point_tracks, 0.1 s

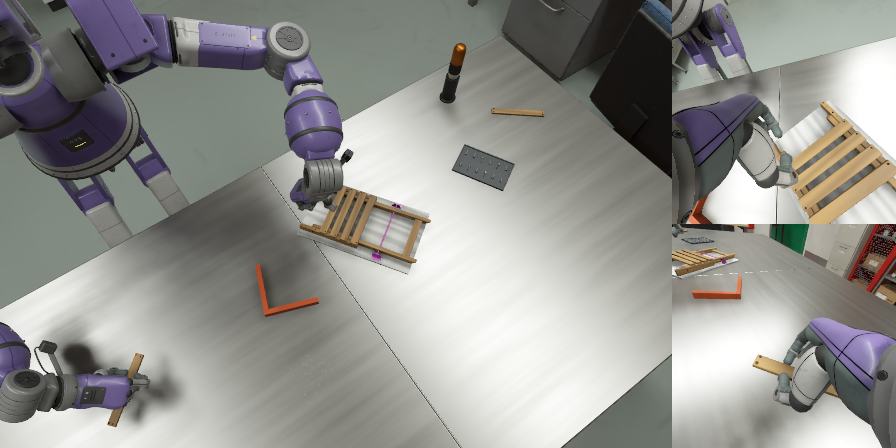R -438 326 1015, 8 6 99, 97 23 -10, 6, tips 17 32 106, 18 61 108, 6 45 63, -10 43 56. L -36 -44 1153, 34 49 80, 80 29 -52, 16, tips 17 -25 106, 17 -69 107, 7 -44 74, -10 -41 66. Base. Camera 1100, -3 -45 -89
0: (100.4, 389.4, 0.896)
1: (127.0, 371.8, 1.017)
2: (138.2, 374.9, 1.014)
3: (0.017, 0.032, 0.106)
4: (0.018, 0.061, 0.108)
5: (0.006, 0.045, 0.063)
6: (-0.010, 0.043, 0.056)
10: (300.9, 177.6, 1.057)
11: (326.2, 207.3, 1.144)
12: (314.5, 203.2, 1.163)
13: (0.017, -0.025, 0.106)
14: (0.017, -0.069, 0.107)
15: (0.007, -0.044, 0.074)
16: (-0.010, -0.041, 0.066)
base: (0.000, 0.000, 0.000)

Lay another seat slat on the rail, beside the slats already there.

0: (105.0, 395.9, 0.875)
1: (133.5, 368.1, 0.995)
2: (142.0, 371.9, 0.994)
3: (0.018, 0.041, 0.102)
4: (0.019, 0.053, 0.103)
5: (0.006, 0.045, 0.064)
10: (287.3, 178.9, 1.041)
11: (313.4, 216.8, 1.111)
12: (303.0, 212.3, 1.135)
13: (0.017, -0.024, 0.106)
